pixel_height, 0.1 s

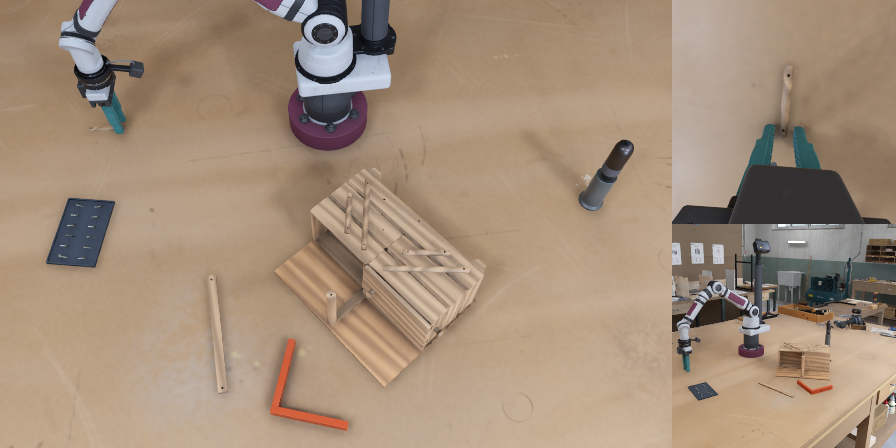R -482 1072 864, 0 100 0, -4 0 100, 21. Camera 1090, -1 87 49, 100 1 0

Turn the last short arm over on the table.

R119124012500500500497
